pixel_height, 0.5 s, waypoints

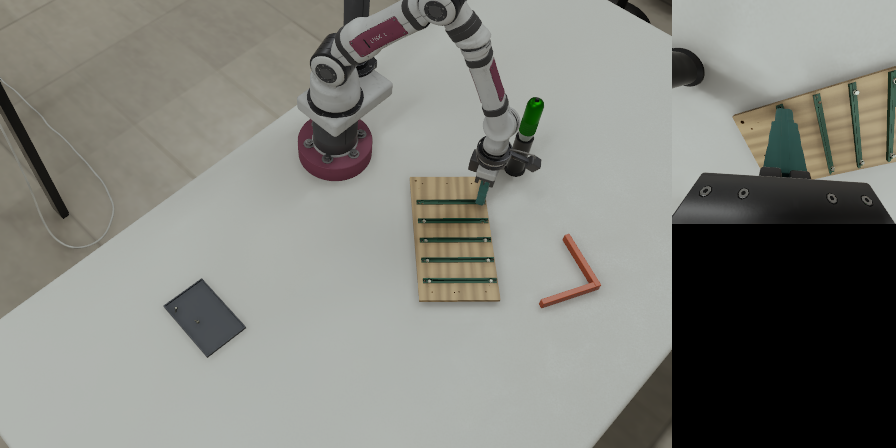R 318 1311 933, 1 100 0, -38 0 -92, 0. Camera 1345, 0 83 55, 100 0 0

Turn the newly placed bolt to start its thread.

R481197036500396500500
